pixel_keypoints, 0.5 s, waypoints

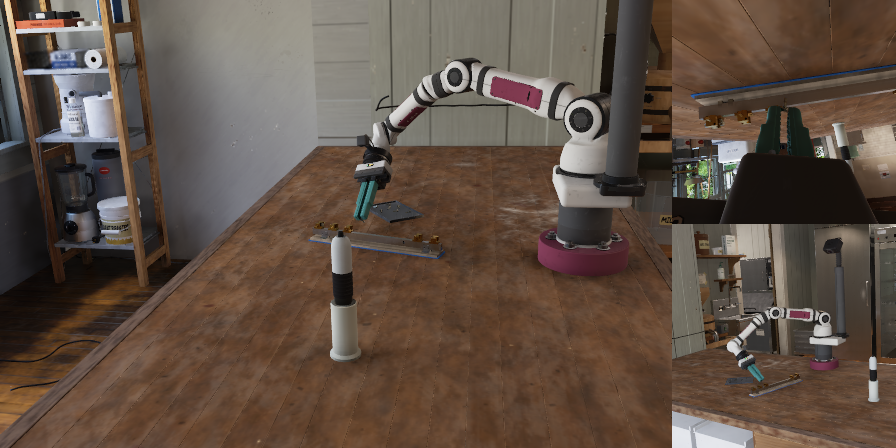R 59 -23 1565, -26 82 -51, 82 -9 -56, 6. Camera 516, -4 -95 -31

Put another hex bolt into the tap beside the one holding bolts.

R528432499502474485509474487
